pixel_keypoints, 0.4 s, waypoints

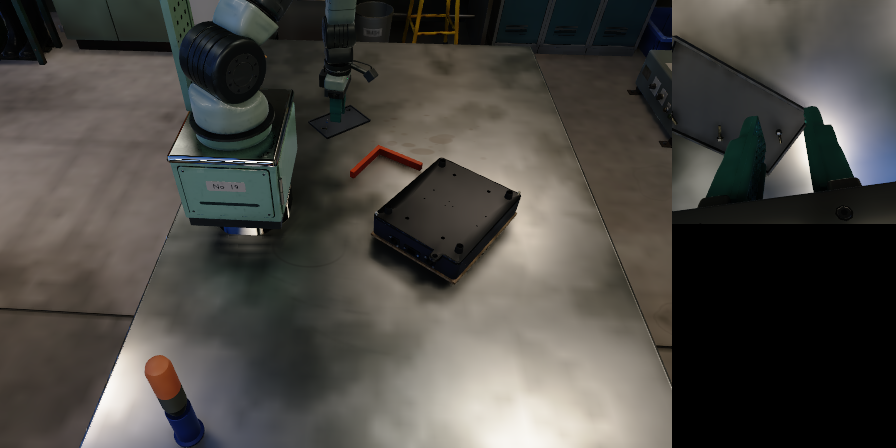R 4 -294 1369, -1 70 71, -23 69 -69, 32. Camera 831, -1 -71 -71

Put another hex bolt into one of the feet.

R492285531496336528491352529
